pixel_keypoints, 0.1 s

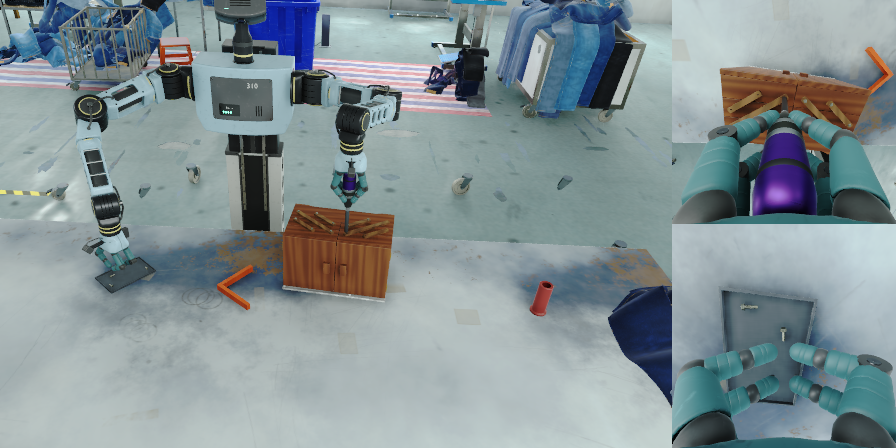R -662 135 1632, -6 84 53, -82 -35 45, 10, tips 19 -13 109, 19 13 109, -19 13 109, -19 -13 109. L 35 -79 1457, -4 83 56, -100 -4 -1, 8, tips 18 12 130, 19 -12 130, -19 -6 129, -19 4 129. Base. Camera 1832, 5 -83 -56

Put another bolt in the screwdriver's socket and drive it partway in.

R276516500t500501500i500501500m500500500r500500500 L514398501508457502515458501t498475484i506540465m501528479r502476484 B500500500
